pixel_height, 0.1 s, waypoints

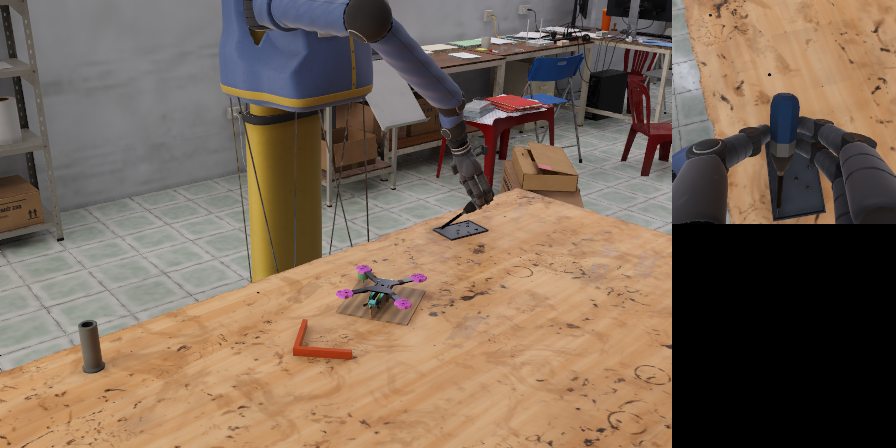R 451 801 2160, 38 92 14, 33 1 -94, 28, tips 0 -27 176, 15 24 178, -15 24 178. Base. Camera 893, 0 38 93, 100 0 0

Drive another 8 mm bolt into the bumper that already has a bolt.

R477198092501501500485t500523491i500481493m500481493 B500500500
